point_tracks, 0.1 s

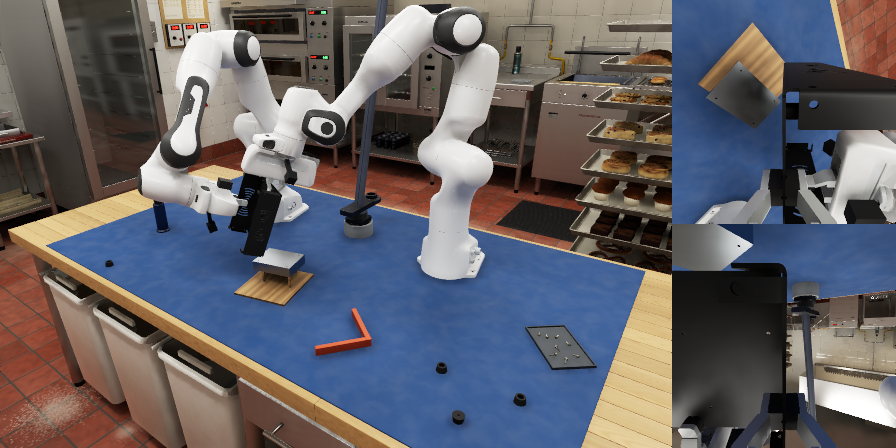R -271 -65 1401, 87 17 46, -38 -37 85, 1. L -169 -90 1308, -31 92 25, -87 -17 -47, 1. Camera 717, -3 -91 -40
0: (200.0, 192.2, 1.345)
1: (242.1, 201.7, 1.392)
2: (240.6, 199.2, 1.410)
10: (285.0, 147.4, 1.278)
11: (268.8, 189.1, 1.303)
12: (276.1, 190.6, 1.313)

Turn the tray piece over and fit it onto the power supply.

0: (200.0, 191.7, 1.345)
1: (243.2, 202.9, 1.380)
2: (239.6, 197.5, 1.421)
10: (284.8, 147.2, 1.277)
11: (268.8, 188.9, 1.303)
12: (275.7, 190.4, 1.312)
